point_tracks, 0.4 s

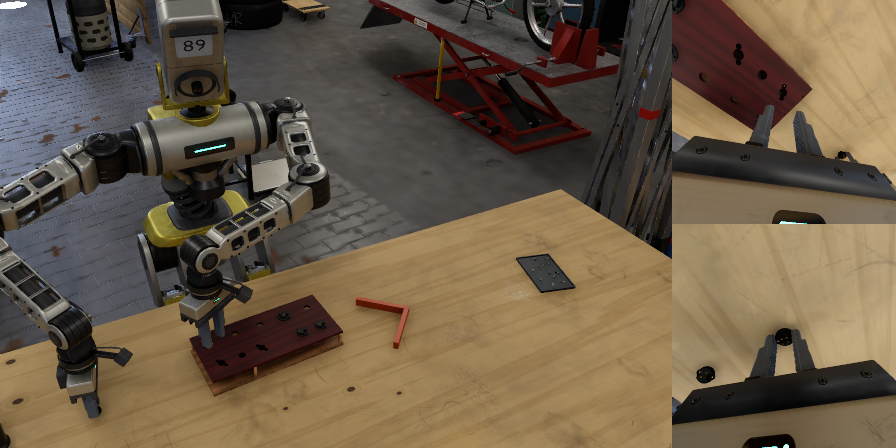R -489 366 1283, -1 84 55, 28 53 -80, 22. L -253 231 1314, 1 84 55, -53 47 -71, 29. Base. Camera 1794, 0 -84 -55
0: (79.4, 362.3, 1.217)
1: (92.5, 397.0, 1.300)
2: (92.0, 412.9, 1.266)
10: (205.3, 289.7, 1.248)
11: (204.4, 342.2, 1.296)
12: (220.0, 328.2, 1.331)
base: (0.000, 0.000, 0.000)

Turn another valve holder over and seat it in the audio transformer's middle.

0: (79.4, 362.2, 1.216)
1: (92.3, 399.7, 1.293)
2: (92.0, 410.0, 1.271)
10: (205.4, 289.7, 1.248)
11: (204.4, 342.2, 1.296)
12: (220.1, 328.2, 1.331)
